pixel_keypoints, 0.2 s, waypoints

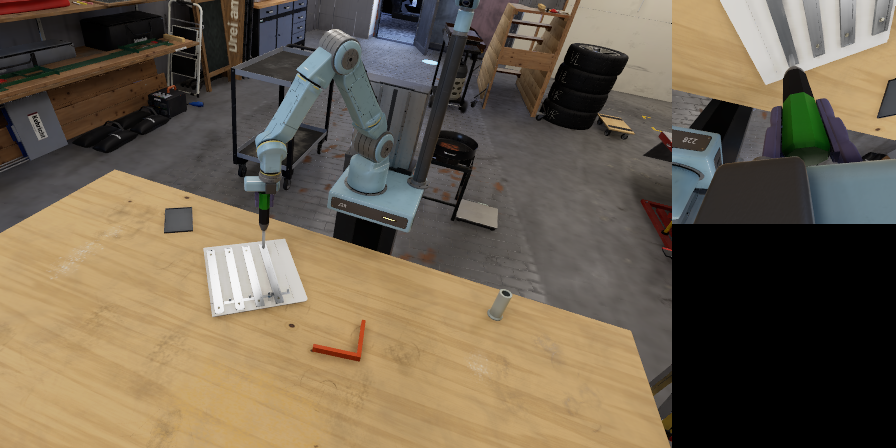R -212 -68 1296, -12 80 58, -97 2 -22, 33. Base. Camera 1691, 12 -80 -58

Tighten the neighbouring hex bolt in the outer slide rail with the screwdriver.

R434419502436469499430469505 B500500500
